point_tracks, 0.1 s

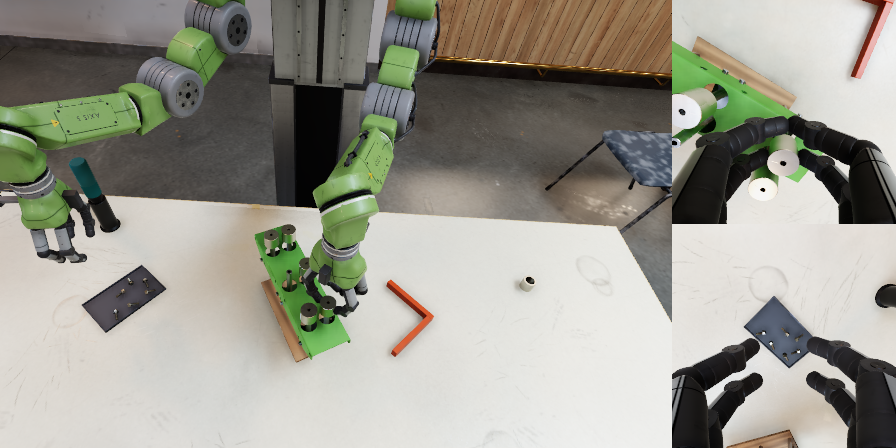R -496 38 775, -7 66 75, -13 -75 65, 42, tips 18 -29 146, 18 29 147, -18 29 147, -18 -29 147. L -4 134 759, -7 66 75, 84 45 -31, 0, tips 18 9 142, 18 -3 140, -18 -20 146, -18 20 146. Base. Camera 1591, 7 -66 -75
0: (44.3, 198.7, 0.685)
1: (69.0, 256.1, 0.755)
2: (78.3, 230.6, 0.795)
3: (0.018, -0.029, 0.146)
4: (0.018, 0.029, 0.147)
5: (-0.018, 0.029, 0.147)
6: (-0.018, -0.029, 0.147)
10: (337.7, 256.9, 0.669)
11: (337.3, 298.0, 0.756)
12: (328.3, 292.6, 0.762)
13: (0.018, 0.009, 0.142)
14: (0.018, -0.003, 0.140)
15: (-0.018, -0.020, 0.146)
16: (-0.018, 0.020, 0.146)
base: (0.000, 0.000, 0.000)

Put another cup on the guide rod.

0: (44.4, 198.7, 0.685)
1: (69.0, 256.3, 0.755)
2: (78.5, 230.5, 0.795)
4: (0.018, 0.028, 0.146)
10: (337.7, 257.2, 0.670)
11: (342.7, 301.5, 0.753)
12: (323.0, 289.5, 0.767)
13: (0.018, 0.025, 0.146)
14: (0.018, -0.024, 0.146)
15: (-0.018, -0.024, 0.146)
16: (-0.018, 0.024, 0.146)
